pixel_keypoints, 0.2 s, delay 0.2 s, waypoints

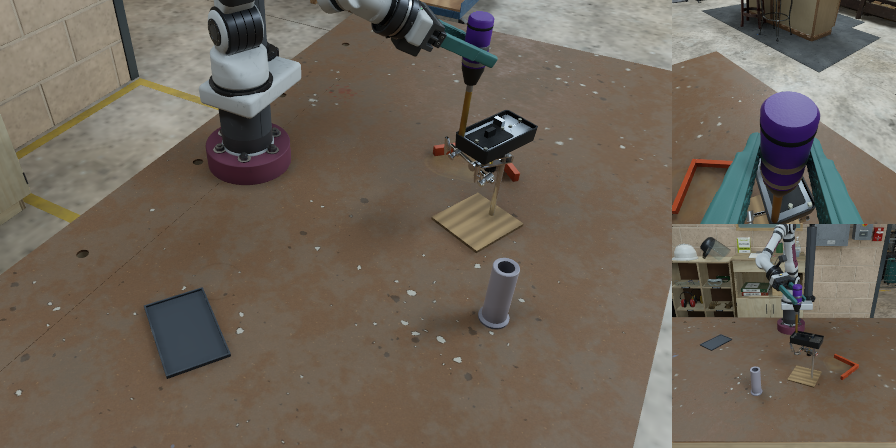R 213 -253 935, 86 22 47, 23 65 -72, 37. Camera 767, 1 -75 -66

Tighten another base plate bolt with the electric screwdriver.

R597167458659205454671228459
